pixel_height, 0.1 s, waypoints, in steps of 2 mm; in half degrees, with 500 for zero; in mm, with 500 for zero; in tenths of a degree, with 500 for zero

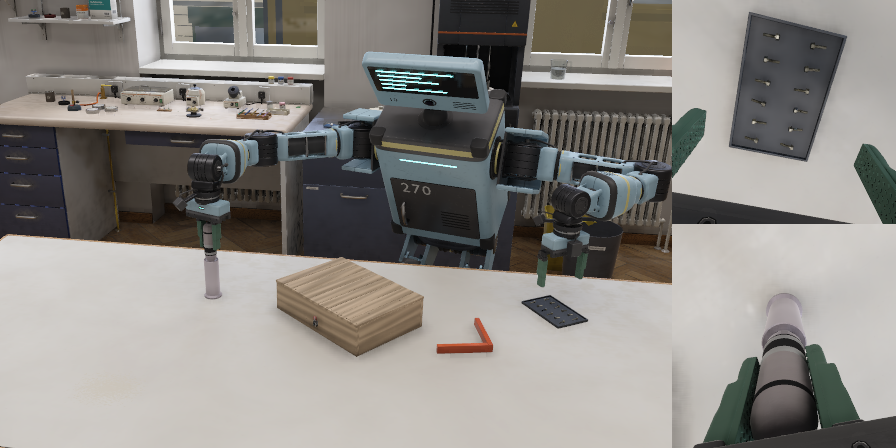R -326 730 1713, 0 100 0, -87 0 50, 33. L 580 782 1628, 0 100 0, 92 0 39, 110. Base. Camera 1643, 0 37 93, 100 -1 0

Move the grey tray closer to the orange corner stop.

R209242457500499500467 L559282423500499500500 B500500500
